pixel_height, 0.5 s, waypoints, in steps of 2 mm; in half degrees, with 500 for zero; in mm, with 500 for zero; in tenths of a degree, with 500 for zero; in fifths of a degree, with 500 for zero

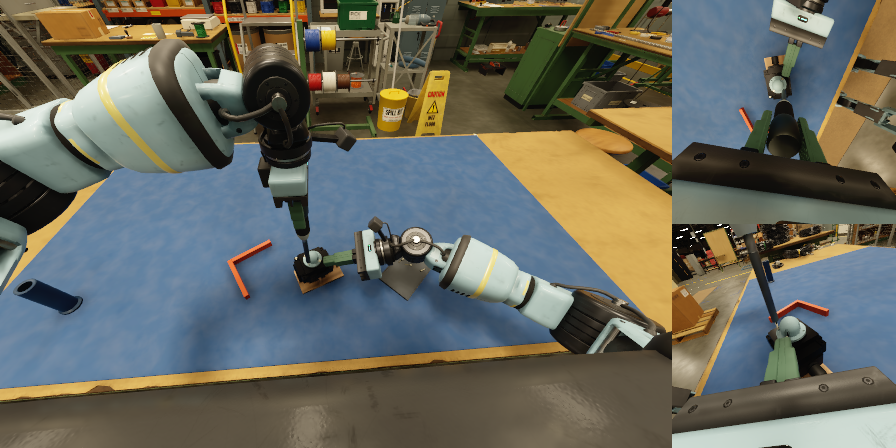R -18 484 287, -96 29 -2, -2 0 100, 0. L -67 302 279, 0 100 0, 8 0 -100, 35. Base. Head -4 50. Camera 1343, 0 77 64, 100 0 0

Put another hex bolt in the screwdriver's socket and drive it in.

R328262426500500498500 L299214519500500500465 B500500500
